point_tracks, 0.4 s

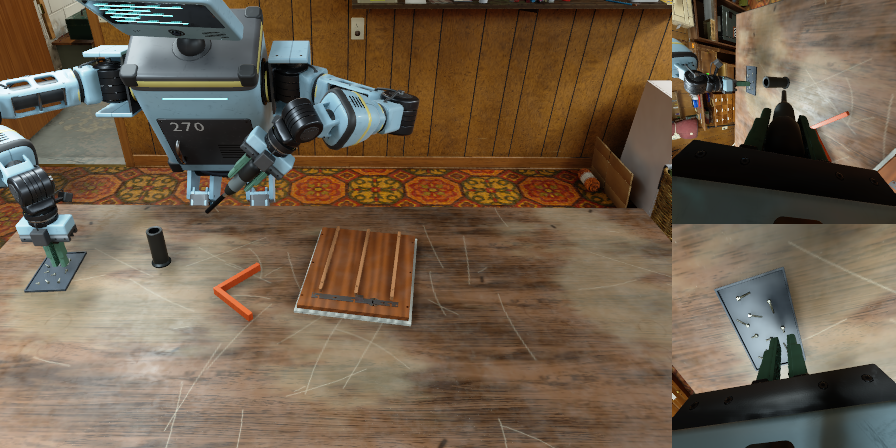R -669 90 1261, 0 82 57, 100 -1 1, 11. L -215 -102 1182, -70 55 46, 71 62 34, 36. Base. Camera 1587, 0 -83 -56
0: (42.9, 218.9, 1.194)
1: (52.4, 260.1, 1.261)
2: (65.1, 260.0, 1.261)
10: (274.3, 145.6, 1.127)
11: (249.8, 186.1, 1.192)
12: (230.7, 170.0, 1.173)
base: (0.000, 0.000, 0.000)

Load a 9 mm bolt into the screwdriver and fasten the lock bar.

0: (44.2, 223.0, 1.199)
1: (53.6, 263.8, 1.267)
2: (66.2, 263.7, 1.267)
10: (274.4, 145.3, 1.126)
11: (243.7, 180.7, 1.185)
12: (236.9, 175.0, 1.178)
